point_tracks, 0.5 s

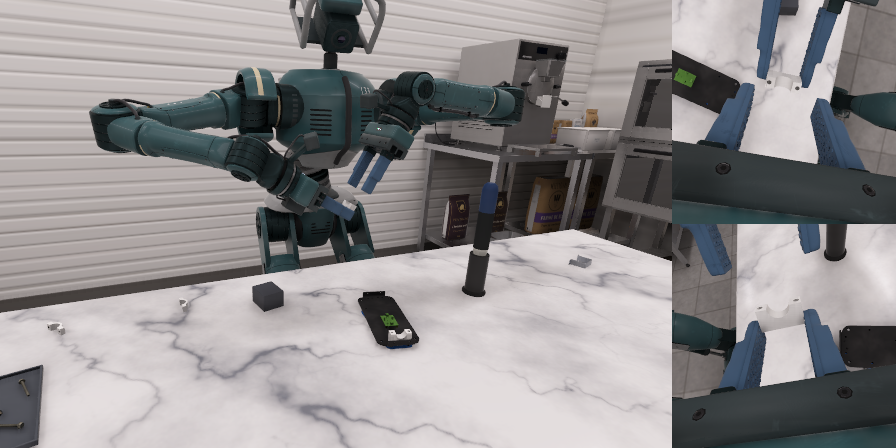R 12 -27 748, 77 40 50, 41 30 -86, 34. L 50 -79 749, -49 87 7, -40 -29 87, 50. Base. Camera 373, 4 -95 -31
0: (290.3, 181.7, 0.689)
1: (335.3, 205.9, 0.772)
2: (346.9, 213.2, 0.725)
10: (390.5, 128.3, 0.741)
11: (352.3, 179.1, 0.779)
12: (368.8, 186.3, 0.719)
base: (0.000, 0.000, 0.000)

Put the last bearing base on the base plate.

0: (290.3, 181.7, 0.689)
1: (338.8, 208.1, 0.757)
2: (343.1, 210.8, 0.740)
10: (386.9, 136.7, 0.741)
11: (348.4, 186.7, 0.780)
12: (364.6, 194.7, 0.719)
